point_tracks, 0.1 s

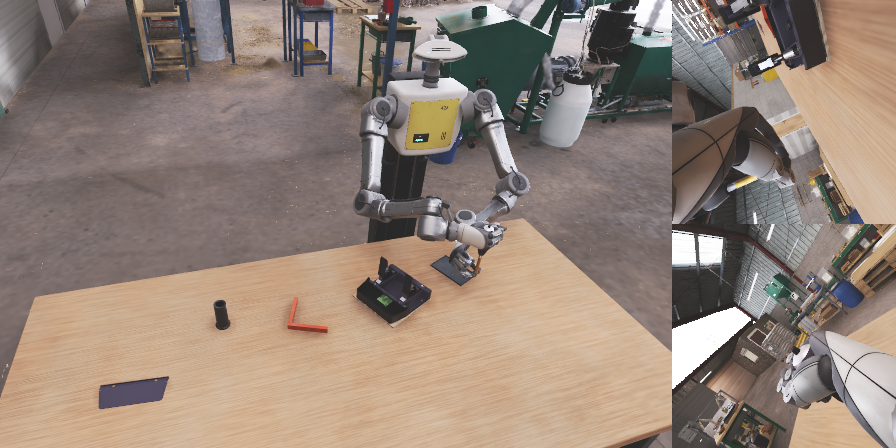R 534 12 1402, 91 -23 35, 41 52 -74, 0, tips 22 62 116, 21 39 76, 6 38 75, -10 34 69. L 465 174 1481, 43 71 -55, 89 -21 41, 0, tips 19 -45 122, 20 -56 123, 7 -49 68, -11 -46 61. Base. Camera 1892, 4 -81 -58
0: (472.2, 235.6, 1.360)
1: (500.3, 225.0, 1.409)
2: (504.6, 228.3, 1.394)
3: (0.022, 0.062, 0.116)
4: (0.021, 0.039, 0.076)
5: (0.006, 0.038, 0.075)
6: (-0.010, 0.034, 0.069)
10: (452.4, 248.1, 1.547)
11: (475.2, 273.9, 1.485)
12: (470.7, 275.4, 1.477)
13: (0.019, -0.045, 0.122)
14: (0.020, -0.056, 0.123)
15: (0.007, -0.049, 0.068)
16: (-0.011, -0.046, 0.061)
base: (0.000, 0.000, 0.000)

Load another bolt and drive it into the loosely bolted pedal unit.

0: (472.4, 235.2, 1.360)
1: (500.3, 224.8, 1.409)
2: (504.7, 228.1, 1.394)
3: (0.023, 0.069, 0.112)
4: (0.021, 0.047, 0.061)
5: (0.006, 0.046, 0.064)
6: (-0.012, 0.045, 0.059)
10: (453.2, 246.9, 1.543)
11: (476.2, 272.7, 1.481)
12: (471.6, 274.3, 1.473)
13: (0.018, -0.048, 0.120)
14: (0.020, -0.052, 0.121)
15: (0.007, -0.048, 0.068)
16: (-0.011, -0.046, 0.060)
